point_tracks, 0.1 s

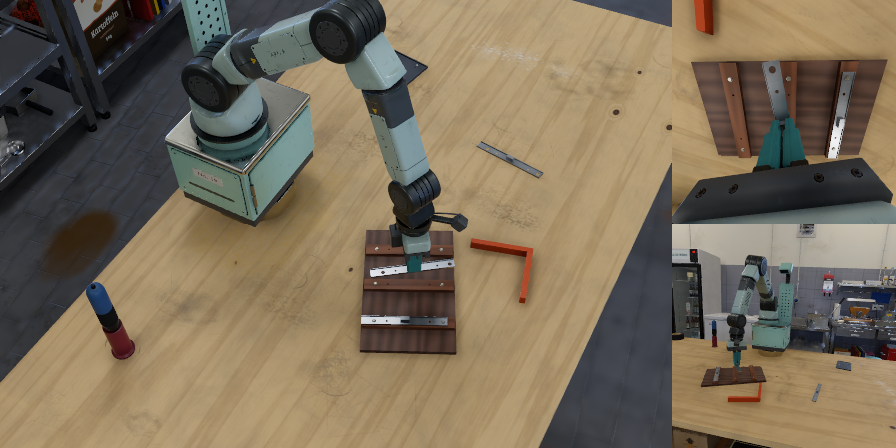R 157 80 1725, 6 64 77, 11 76 -64, 7. Camera 1465, -6 -64 -77
0: (412.9, 224.6, 1.633)
1: (411.3, 257.2, 1.734)
2: (413.5, 267.6, 1.717)

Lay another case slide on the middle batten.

0: (405.2, 233.6, 1.645)
1: (405.1, 266.0, 1.744)
2: (405.2, 275.5, 1.729)
